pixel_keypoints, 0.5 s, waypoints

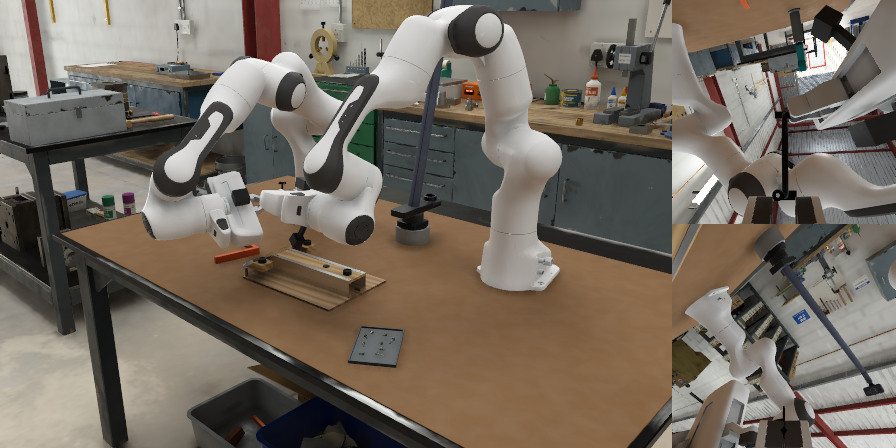R -176 -52 1614, 91 -19 38, -37 -79 48, 1. L -112 -71 1554, -57 -30 76, -80 1 -60, 15. Camera 686, -1 -95 -33

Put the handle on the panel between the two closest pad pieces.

R380481500429470501426464499 L474471511441450510453450510
